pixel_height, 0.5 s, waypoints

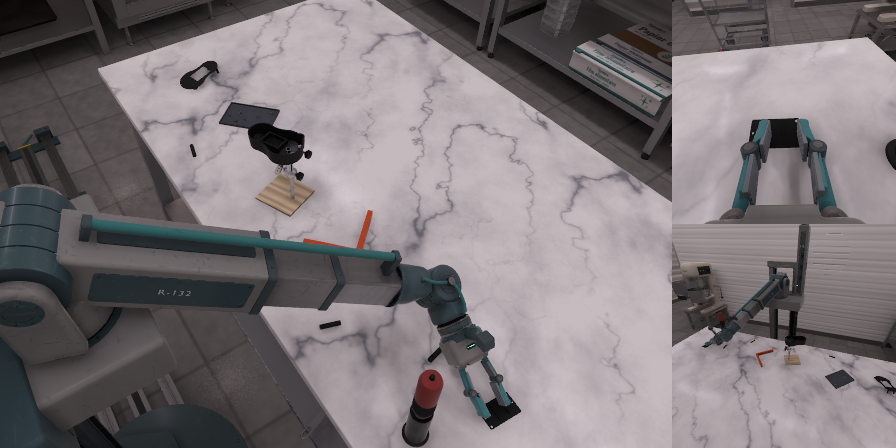R 277 949 388, 42 50 -76, -88 1 -48, 33. Base. Camera 972, 0 76 65, 100 0 0

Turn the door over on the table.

R491402024500500501485 B500501500
